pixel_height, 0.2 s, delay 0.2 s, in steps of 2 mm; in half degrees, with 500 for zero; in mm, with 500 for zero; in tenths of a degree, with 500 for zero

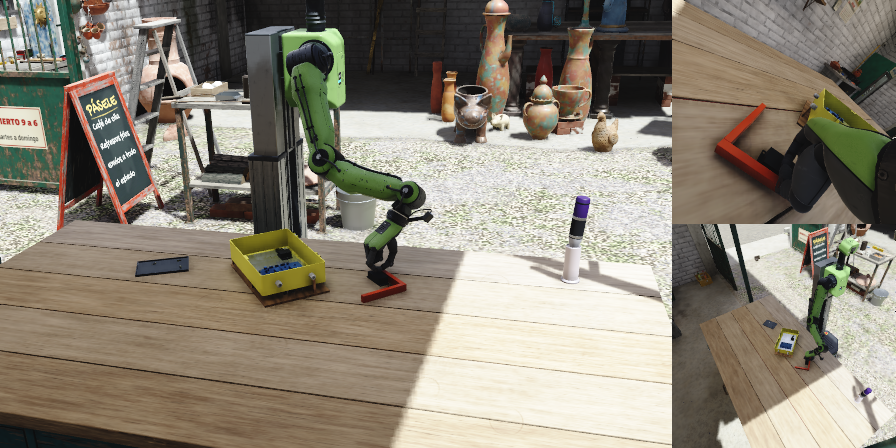R 98 807 1696, -2 100 0, -87 -2 -49, 0, tips 18 42 105, 19 54 108, 7 45 66, -10 42 58. Base. Camera 1590, -1 37 93, 100 3 0

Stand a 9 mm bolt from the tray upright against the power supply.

R381272389500500499500t500502499i500498499m500500499r500500499 B500500500
